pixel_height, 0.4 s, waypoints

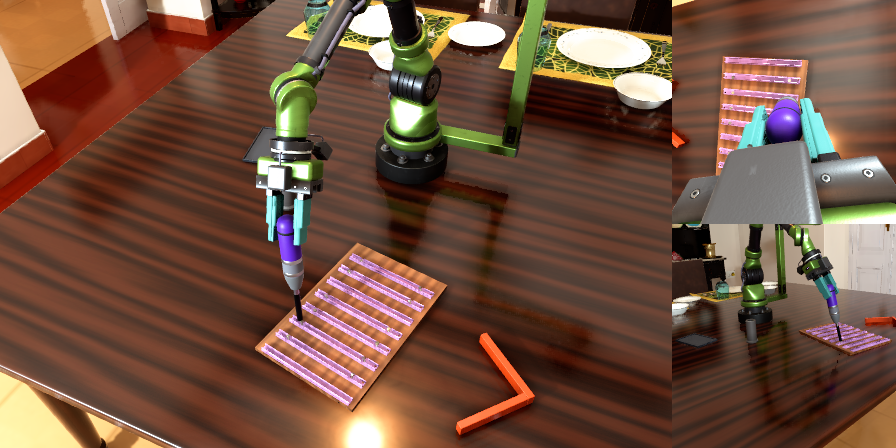R -106 626 660, -10 86 -51, -93 11 36, 35. Camera 819, -3 68 74, 100 4 0

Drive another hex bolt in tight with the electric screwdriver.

R289235191500500500465
